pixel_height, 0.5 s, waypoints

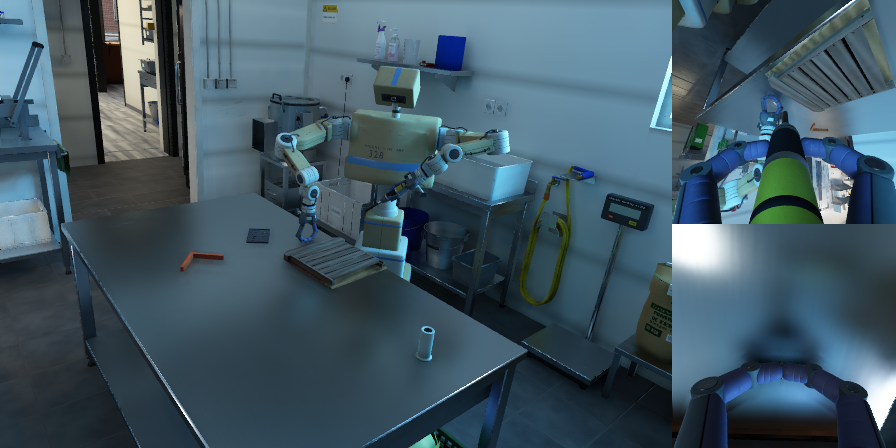R -65 896 2015, 1 100 -1, 75 0 67, 0, tips 0 -9 129, 0 5 130. L 258 632 1928, -74 66 9, -4 9 -100, 25, tips 0 22 130, 0 -19 130. Base. Camera 894, 3 37 93, 100 -7 0

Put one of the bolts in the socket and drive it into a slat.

R305241000500500501501t500503499i500496497 L387196263499500500486t500480488i500529479
